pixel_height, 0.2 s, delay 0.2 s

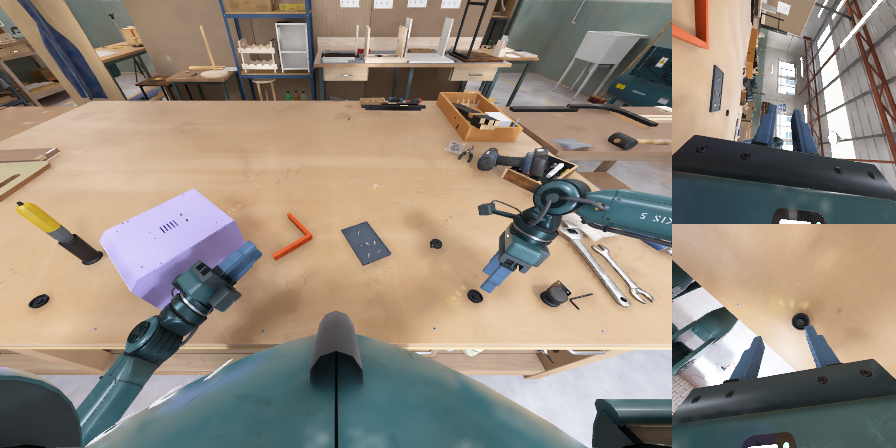R 343 445 262, -22 96 -19, 56 28 78, 58. L -173 371 280, 63 -18 76, -11 -98 -14, 22. Base. Head 0 46. Camera 542, 0 72 69, 100 0 0

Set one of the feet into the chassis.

R484283062523488475500 L251250170 B500500500 E500499
